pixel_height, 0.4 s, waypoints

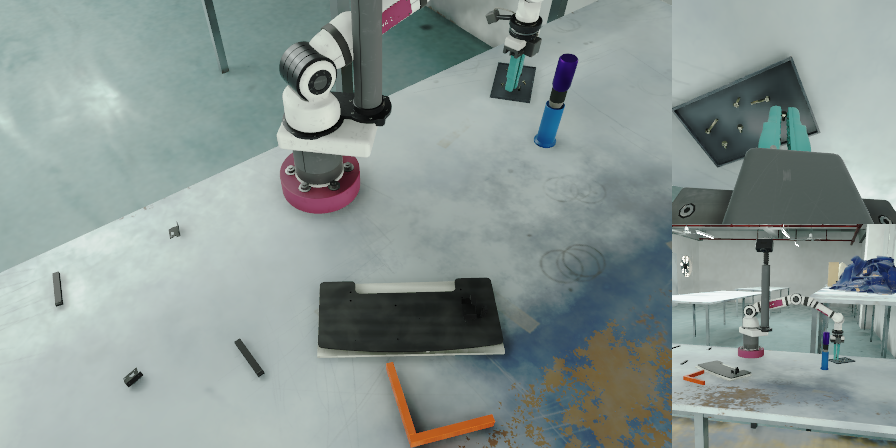R 380 830 1141, -1 100 1, -73 0 -69, 6. Camera 857, -5 76 65, 100 6 0

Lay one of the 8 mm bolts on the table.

R511084027500567500494
